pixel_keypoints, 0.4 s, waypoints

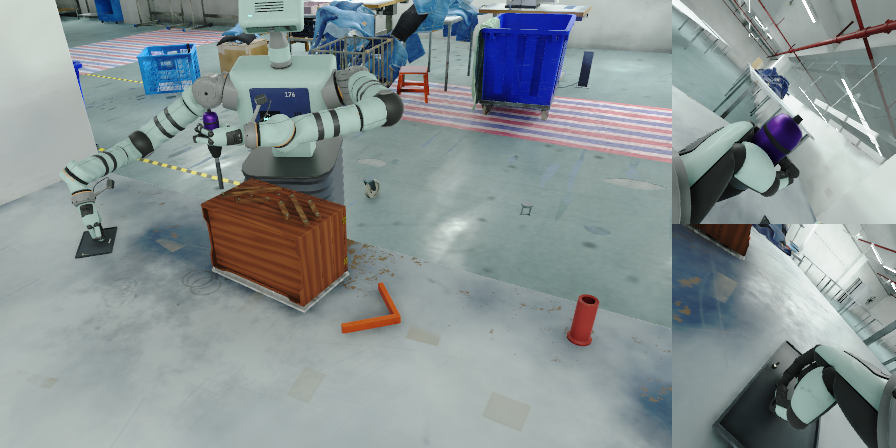R -680 48 1500, 17 84 52, 29 46 -84, 0, tips 15 33 89, 16 45 91, 6 37 53. L -330 -224 1209, -90 -25 37, 44 -48 76, 0, tips 11 -38 97, 17 -27 98, 5 -37 69. Base. Camera 750, -4 -87 -49

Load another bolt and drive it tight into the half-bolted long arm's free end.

R245473491261523493263527494t501504498i501496498m500500500 L402370500363355500357359500t514485494i504519484m500500493 B500500500
